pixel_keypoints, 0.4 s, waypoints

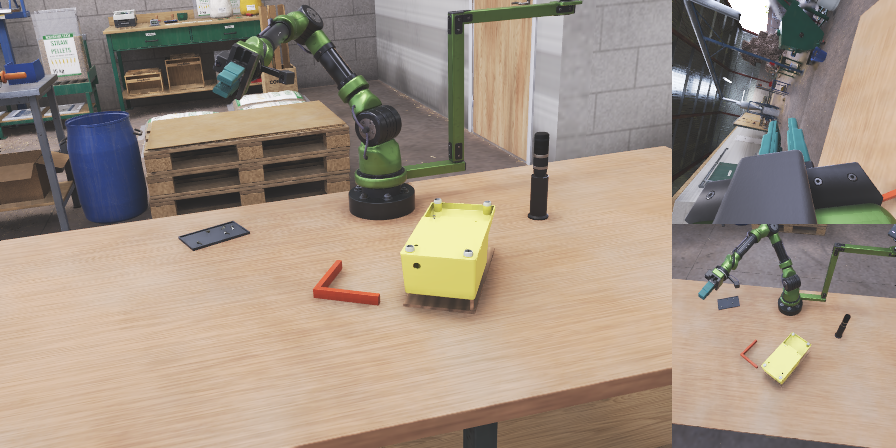R -199 -248 1156, -15 47 -87, -40 77 49, 14. Camera 604, -7 -92 -38

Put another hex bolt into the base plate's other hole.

R377294542363314547352330544
